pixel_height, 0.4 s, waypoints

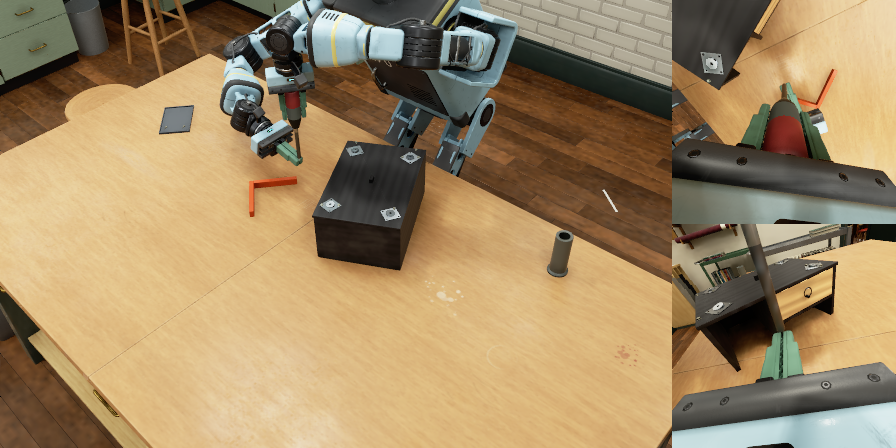R -167 1086 1470, 69 24 -69, -71 0 -71, 2. L -159 939 1465, 0 100 0, -99 0 -16, 36. Base. Camera 1210, -4 67 74, 100 6 0

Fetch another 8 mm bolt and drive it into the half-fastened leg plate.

R296159124500500500514 L293112271500499500465
